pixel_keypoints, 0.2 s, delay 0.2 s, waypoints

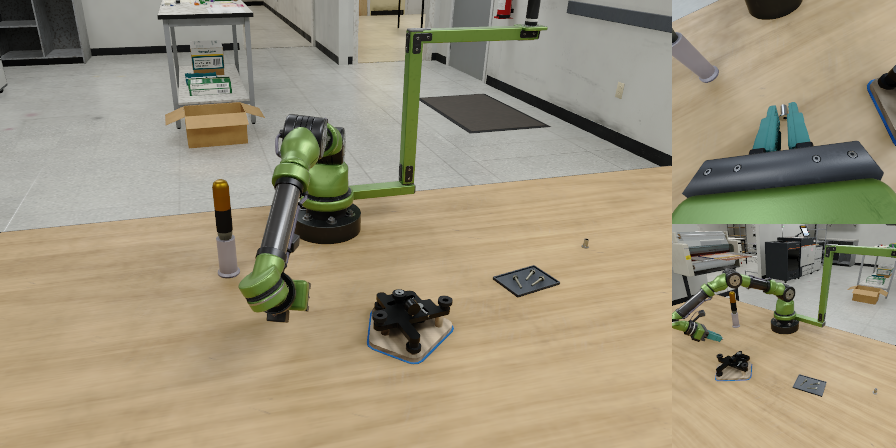R -84 138 1051, 10 20 97, 99 6 -12, 15. Camera 1404, 0 -89 -45

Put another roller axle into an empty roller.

R459563489461594482471595484
